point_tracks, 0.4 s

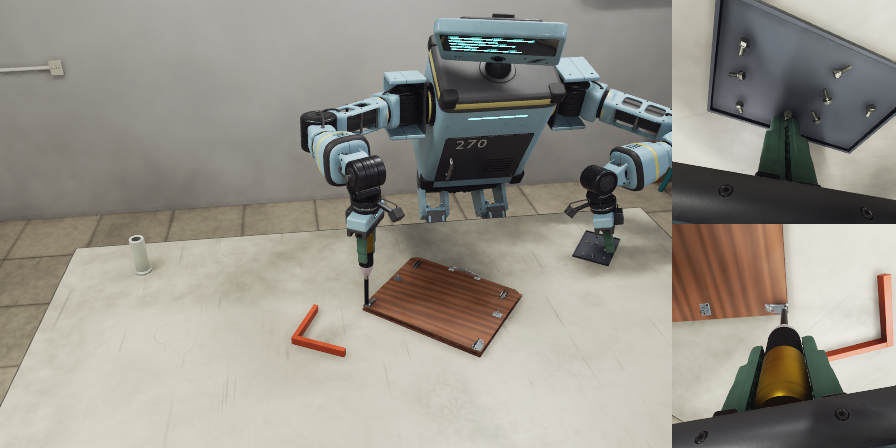R 72 68 1469, 4 86 52, -43 48 -76, 35. L 756 65 1728, 31 87 38, 41 -49 77, 2. Base. Camera 995, -3 -85 -52
0: (364.9, 207.5, 1.407)
1: (370.1, 246.0, 1.490)
2: (360.9, 258.1, 1.448)
10: (602.6, 208.4, 1.682)
11: (609.3, 244.6, 1.737)
12: (608.8, 248.6, 1.720)
base: (0.000, 0.000, 0.000)

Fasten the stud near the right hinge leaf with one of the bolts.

0: (364.7, 209.4, 1.408)
1: (369.1, 248.8, 1.487)
2: (361.6, 258.7, 1.453)
10: (603.1, 202.8, 1.673)
11: (609.4, 239.6, 1.727)
12: (608.9, 243.3, 1.711)
